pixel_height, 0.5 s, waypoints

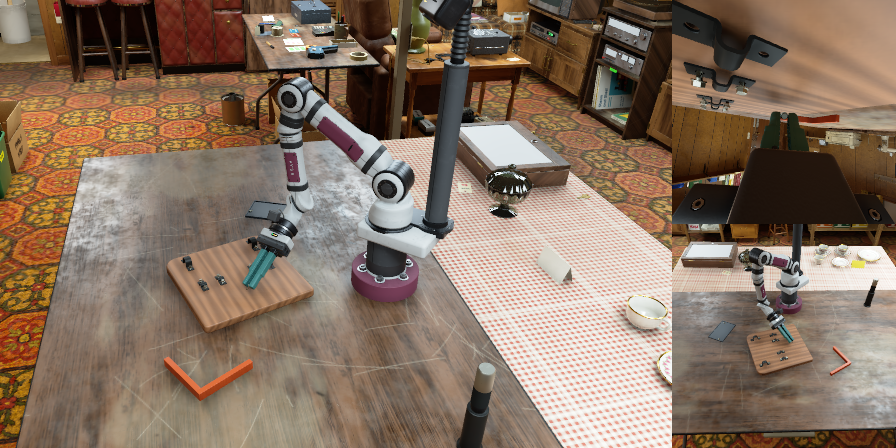R -178 887 1163, -45 52 -73, 85 0 -52, 8. Camera 932, 2 52 85, 100 -3 0

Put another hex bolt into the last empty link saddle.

R250276060500500500492
